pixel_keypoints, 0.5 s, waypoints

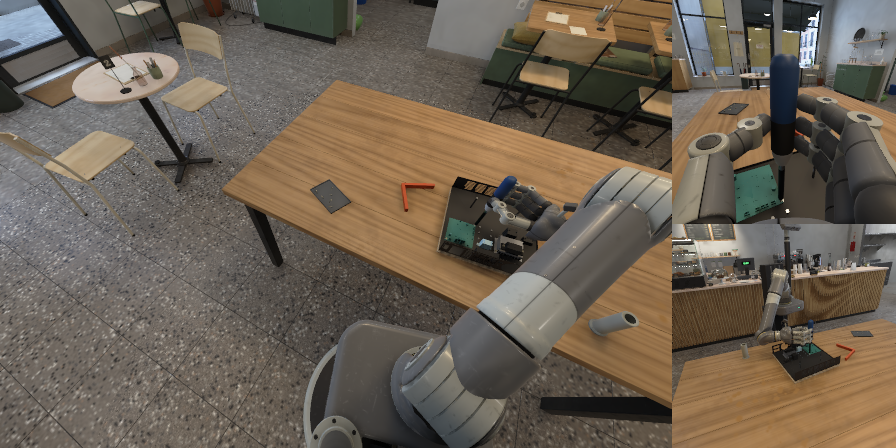R 502 -78 785, -70 -60 38, 71 -56 42, 26, tips 0 -26 176, 30 22 177, 0 23 177, -30 23 178. Base. Head 12 56. Camera 787, 0 -56 -83

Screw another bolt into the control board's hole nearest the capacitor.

R701496505659464509664457501t500523491i500489497m500485494r500487496 B500500500
